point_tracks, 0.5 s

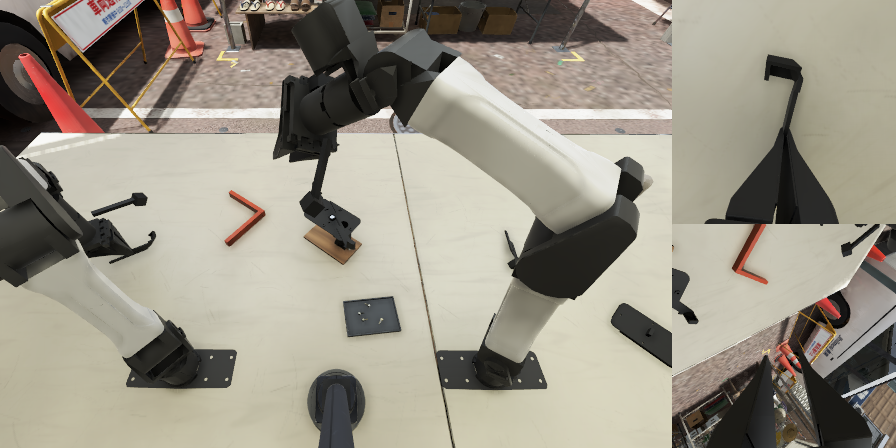R -84 -111 496, -61 -1 79, -79 -4 -61, 27. L -488 63 709, 3 61 79, 50 68 -54, 2. Camera 639, 0 -62 -78
0: (327.1, 140.4, 0.401)
1: (296.6, 157.8, 0.511)
2: (270.8, 152.8, 0.482)
10: (93.7, 217.7, 0.615)
11: (127.9, 253.1, 0.703)
12: (126.7, 246.2, 0.716)

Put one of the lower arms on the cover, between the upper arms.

0: (318.0, 144.0, 0.420)
1: (291.1, 160.5, 0.530)
2: (265.8, 155.9, 0.502)
10: (119.6, 190.4, 0.600)
11: (152.5, 215.3, 0.711)
12: (152.9, 207.4, 0.717)
